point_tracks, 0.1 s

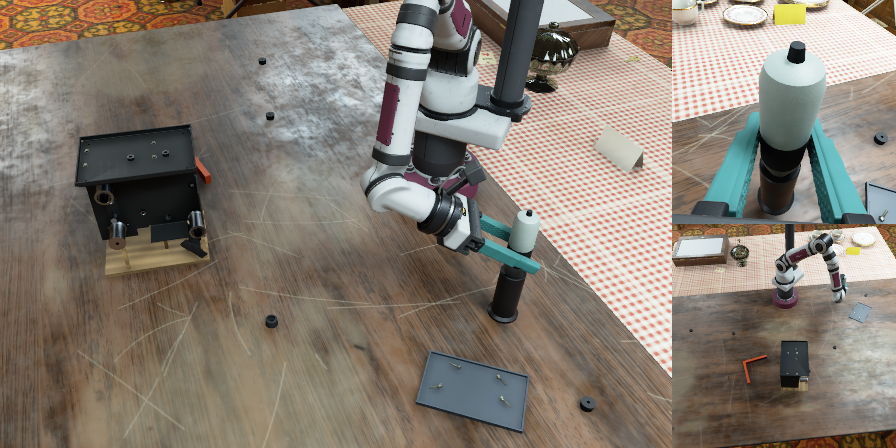R 283 45 960, 88 39 25, -8 66 -74, 37. Camera 795, 1 -75 -66
0: (458.8, 221.8, 0.930)
1: (524.1, 240.7, 0.981)
2: (529.4, 267.5, 0.939)

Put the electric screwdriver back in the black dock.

0: (458.4, 221.9, 0.930)
1: (522.2, 235.0, 0.992)
2: (530.0, 274.7, 0.930)
